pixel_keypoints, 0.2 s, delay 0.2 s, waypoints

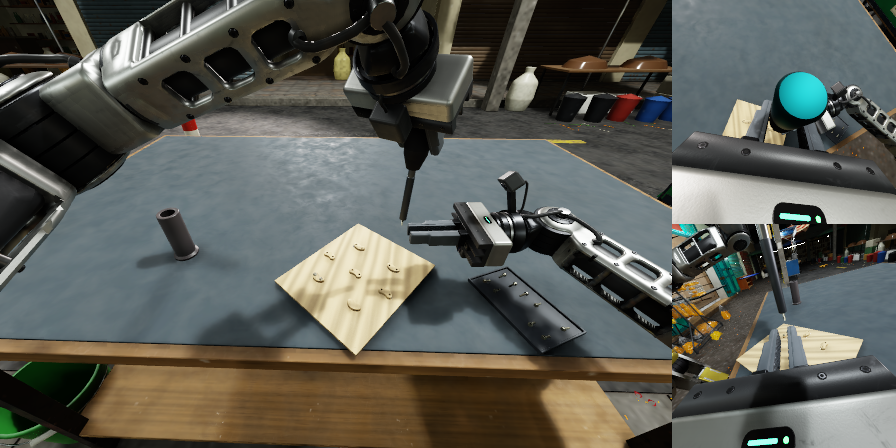R 133 15 421, -100 2 7, 5 -60 80, 11. L 111 -111 338, 44 22 87, 79 37 -49, 35. Base. Camera 378, 0 -80 -61

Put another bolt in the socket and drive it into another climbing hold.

R698496434620536478613512488 L497333658538409639526404585 B500500500
